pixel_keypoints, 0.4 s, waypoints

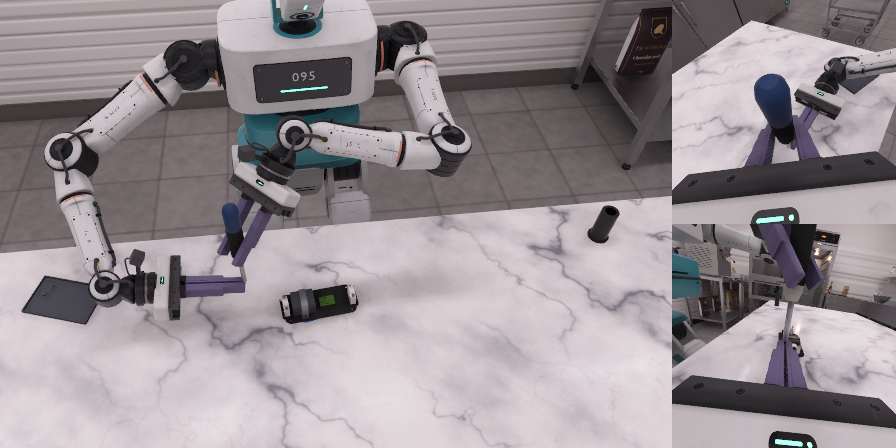R -200 126 1196, 98 -1 21, 15 75 -65, 2. L -198 58 1103, -47 87 17, -76 -49 43, 30. Base. Camera 1821, 0 -66 -76

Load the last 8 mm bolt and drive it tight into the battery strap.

R346598506404585496404594499 L423464502392541497400549509 B500500500
